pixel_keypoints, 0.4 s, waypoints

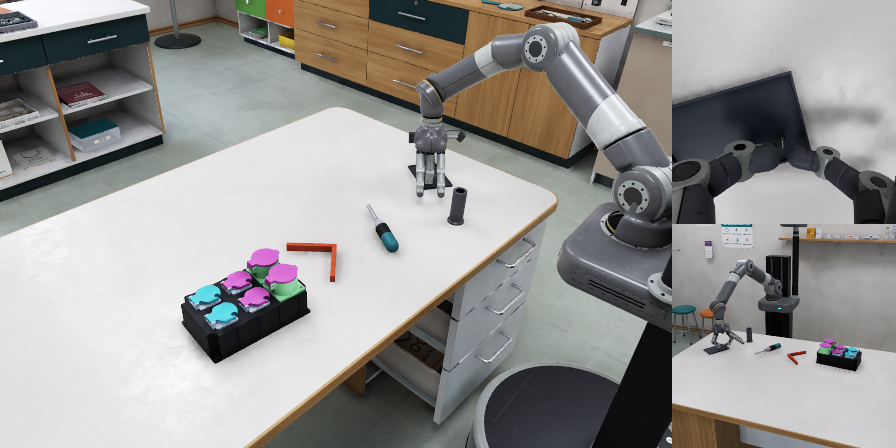R 287 -141 1771, 3 87 50, -9 50 -86, 6, tips 0 -16 158, 30 124 158, 0 13 160, -30 125 157. Base. Camera 915, 1 -82 -57

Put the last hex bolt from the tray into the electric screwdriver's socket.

R592383504589433504591440504t500501499i500500500m500500499r500500500 B500500500
